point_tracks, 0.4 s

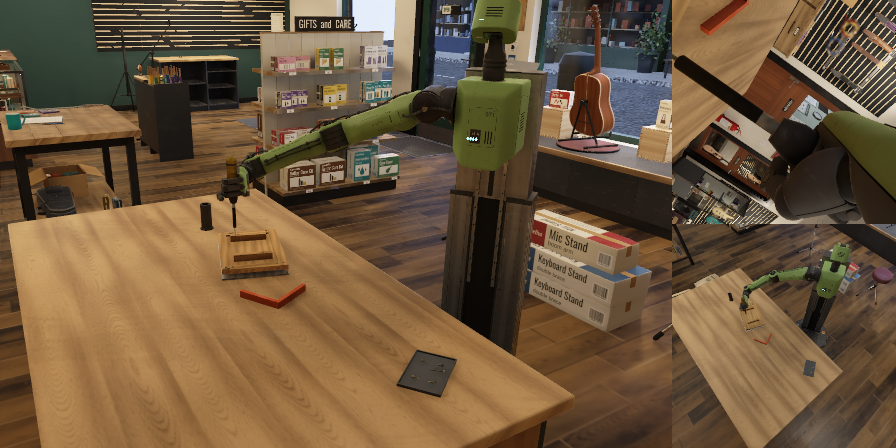R -363 -95 1732, -81 22 -55, 59 30 -75, 0, tips 35 65 102, 20 39 66, 5 38 66, -9 35 60. Base. Camera 750, 1 -94 -34
0: (248.5, 183.7, 1.797)
1: (211.0, 190.0, 1.739)
2: (213.9, 191.8, 1.724)
3: (0.035, 0.065, 0.102)
4: (0.020, 0.039, 0.066)
5: (0.005, 0.038, 0.066)
6: (-0.009, 0.035, 0.060)
base: (0.000, 0.000, 0.000)

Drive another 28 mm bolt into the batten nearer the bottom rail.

0: (251.7, 186.2, 1.747)
1: (213.9, 193.6, 1.685)
2: (217.2, 195.4, 1.671)
4: (0.021, 0.047, 0.057)
5: (0.005, 0.045, 0.061)
6: (-0.010, 0.043, 0.055)
base: (0.000, 0.000, -0.036)
